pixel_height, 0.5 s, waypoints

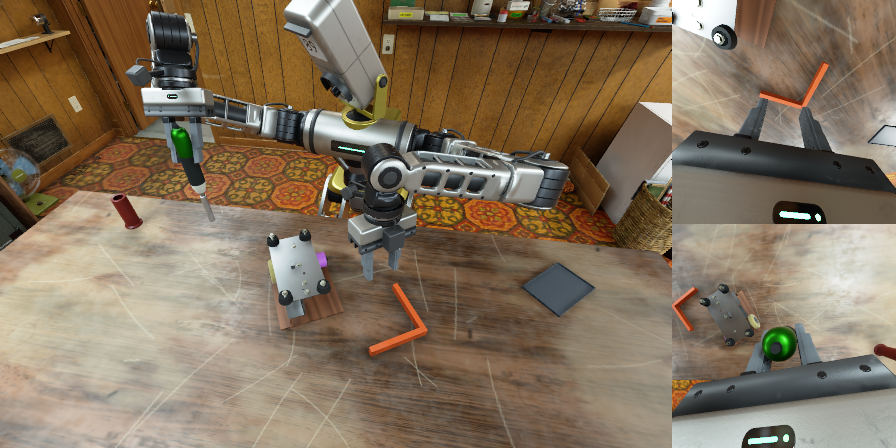R -290 312 531, -1 91 -42, -100 0 0, 31. L 83 465 378, 5 99 -12, 90 0 44, 45. Base. Camera 635, 0 68 73, 100 1 0

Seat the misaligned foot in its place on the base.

R187155323500500500469 L328245166485584498500 B500500500
